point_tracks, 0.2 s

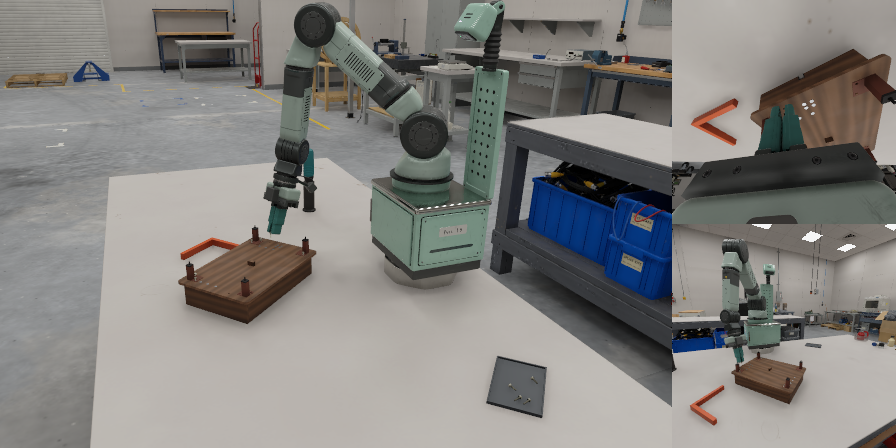R -170 14 1459, -23 96 15, 69 27 -67, 6. Camera 659, 1 -93 -37
0: (283.0, 185.9, 1.441)
1: (270.6, 226.8, 1.468)
2: (276.3, 229.4, 1.450)

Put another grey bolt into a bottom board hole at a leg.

0: (282.3, 189.0, 1.442)
1: (270.5, 230.1, 1.467)
2: (274.9, 232.2, 1.453)
